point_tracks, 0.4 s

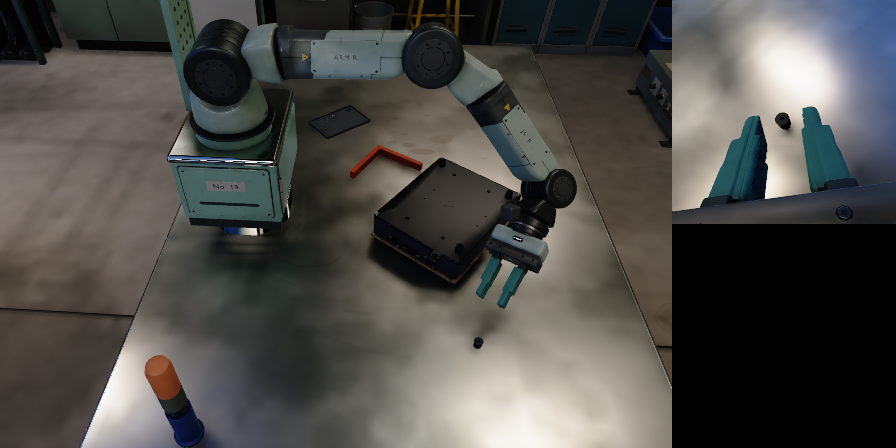R 281 128 928, -49 87 -11, -76 -36 55, 30. Camera 831, -1 -71 -71
0: (521.9, 236.4, 0.941)
1: (504.9, 300.7, 0.914)
2: (479.1, 288.6, 0.942)

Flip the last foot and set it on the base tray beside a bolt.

0: (513.4, 266.6, 0.956)
1: (498.4, 330.0, 0.916)
2: (471.9, 316.8, 0.937)
